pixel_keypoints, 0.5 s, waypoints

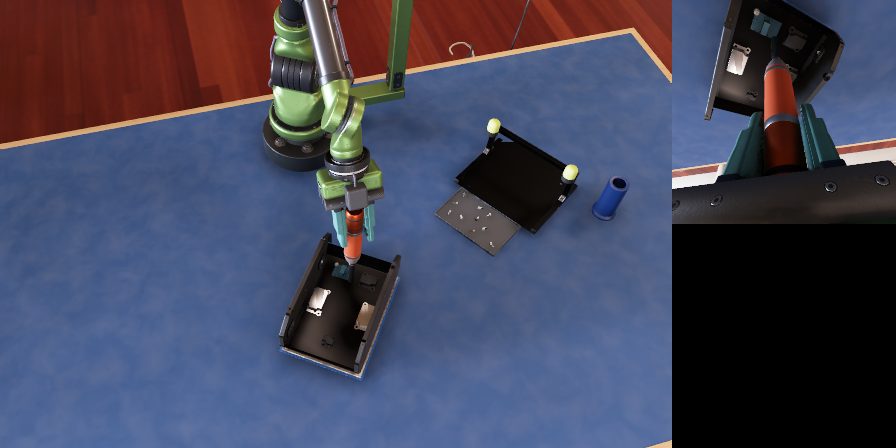R 32 17 1084, 10 81 58, 96 -23 15, 34. Camera 1086, 0 -57 -82

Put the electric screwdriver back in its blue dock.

R512414491506512492531503491
